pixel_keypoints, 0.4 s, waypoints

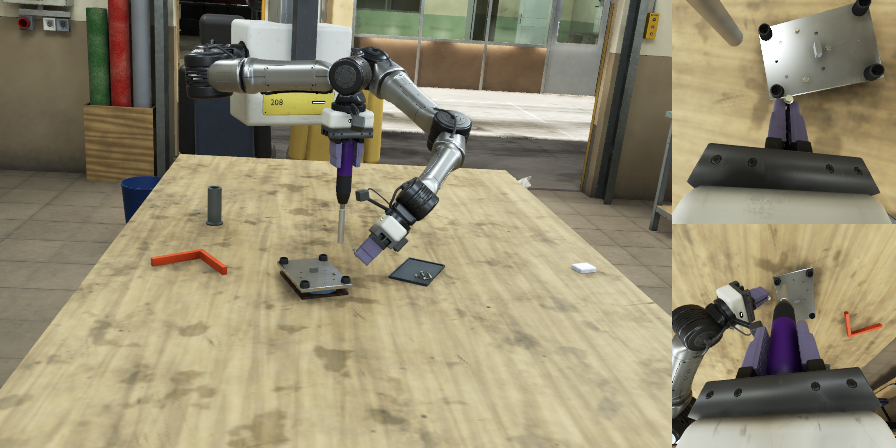R 19 -132 1471, -6 95 31, -94 6 -35, 32. L 62 71 1584, -69 73 -1, -9 -7 99, 3. Base. Camera 633, 6 -95 -31

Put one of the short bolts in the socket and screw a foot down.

R512316500513403496504403503 L554509492509553482511557487 B500500500
